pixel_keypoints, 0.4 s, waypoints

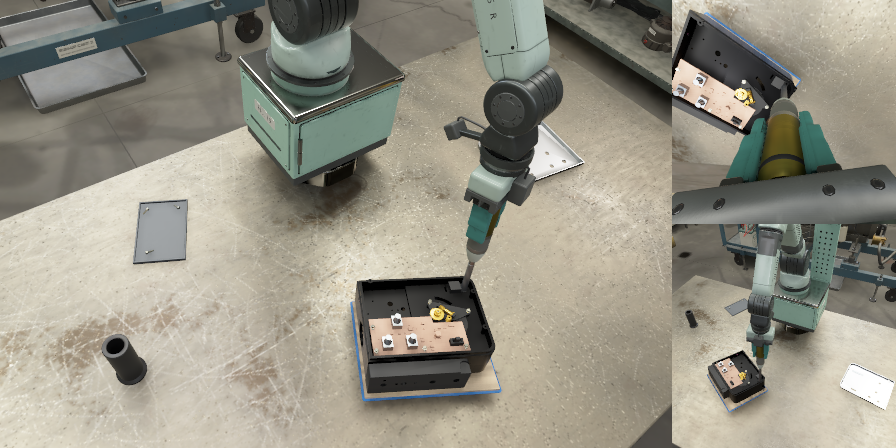R 228 2 777, -1 70 71, 64 -54 54, 33. Camera 829, 8 -60 -80

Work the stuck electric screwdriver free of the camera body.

R666406498639511496652490491
